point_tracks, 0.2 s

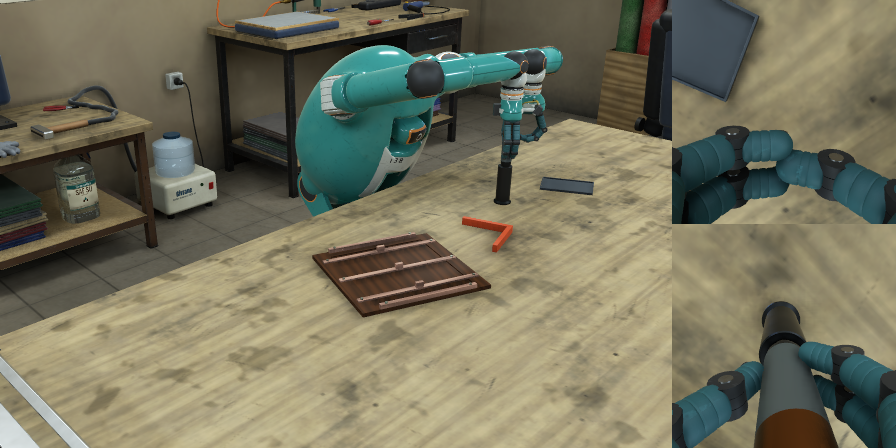R 469 -198 2053, 1 93 37, -2 37 -93, 20, tips 0 -19 145, 12 17 146, -12 20 147. L 560 -244 2219, 1 91 41, -100 3 -3, 0, tips 0 5 129, 12 -4 130, -12 -4 131. Base. Camera 813, -1 -91 -41
0: (509.9, 107.3, 2.008)
1: (505.2, 148.4, 2.072)
2: (507.9, 152.6, 2.035)
3: (0.000, -0.019, 0.145)
4: (0.012, 0.017, 0.146)
5: (-0.012, 0.020, 0.147)
10: (528.5, 100.7, 2.169)
11: (521.4, 140.5, 2.219)
12: (528.1, 140.3, 2.219)
13: (0.000, 0.005, 0.129)
14: (0.012, -0.004, 0.130)
15: (-0.012, -0.004, 0.131)
base: (0.000, 0.000, 0.000)

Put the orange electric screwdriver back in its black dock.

0: (509.5, 108.4, 2.009)
1: (505.4, 150.3, 2.065)
2: (507.1, 152.9, 2.042)
3: (0.000, -0.003, 0.138)
4: (0.012, 0.005, 0.142)
5: (-0.012, 0.003, 0.140)
10: (528.4, 100.6, 2.170)
11: (521.3, 140.4, 2.219)
12: (528.0, 140.2, 2.219)
13: (0.000, 0.004, 0.128)
14: (0.012, -0.003, 0.130)
15: (-0.012, -0.003, 0.130)
